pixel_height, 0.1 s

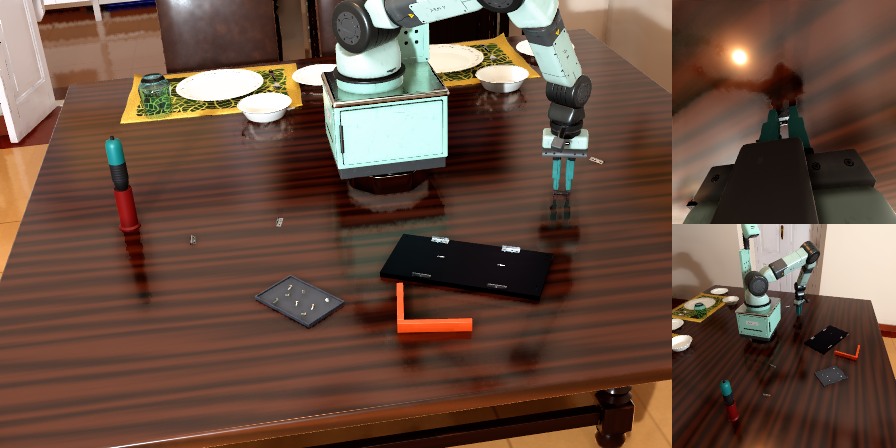R 448 924 1780, 0 100 0, 98 0 -22, 16. Camera 947, -3 49 87, 100 6 0

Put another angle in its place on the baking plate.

R561183020
